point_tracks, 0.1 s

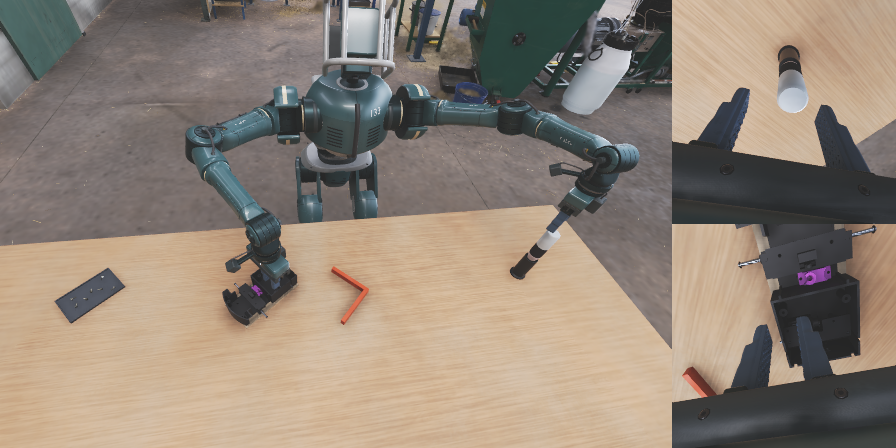R -174 150 855, -7 66 75, -72 -55 42, 25. L 599 -7 858, -7 65 75, 77 -44 45, 62. Base. Camera 863, 6 -65 -75
0: (266.2, 252.8, 0.765)
1: (275.6, 284.4, 0.846)
2: (264.9, 274.0, 0.864)
10: (587.4, 187.6, 0.767)
11: (564.7, 214.0, 0.876)
12: (550.7, 227.4, 0.839)
base: (0.000, 0.000, 0.000)

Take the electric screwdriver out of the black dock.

0: (266.1, 253.0, 0.765)
1: (275.6, 284.6, 0.846)
2: (264.9, 274.1, 0.864)
10: (587.4, 187.5, 0.767)
11: (564.7, 213.9, 0.876)
12: (550.6, 227.3, 0.839)
base: (0.000, 0.017, 0.000)
